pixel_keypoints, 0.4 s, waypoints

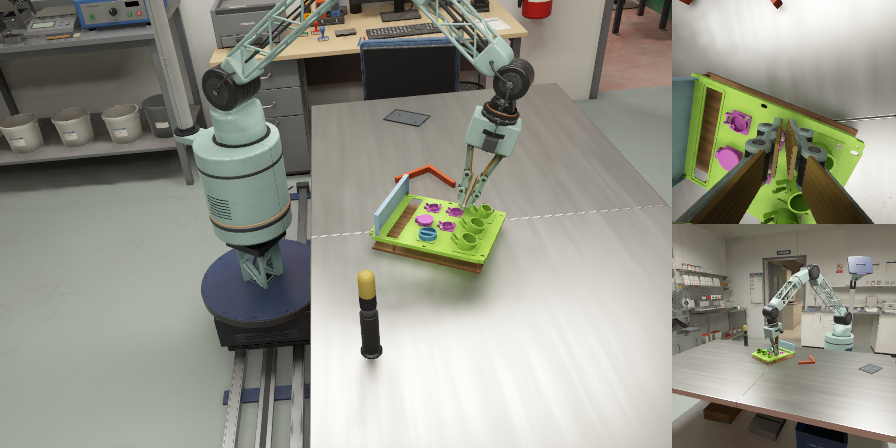R 350 -69 1579, -21 80 56, 94 32 -12, 6. Base. Camera 1708, -9 -82 -57

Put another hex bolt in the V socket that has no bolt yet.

R644404501625461501631463501 B500500500
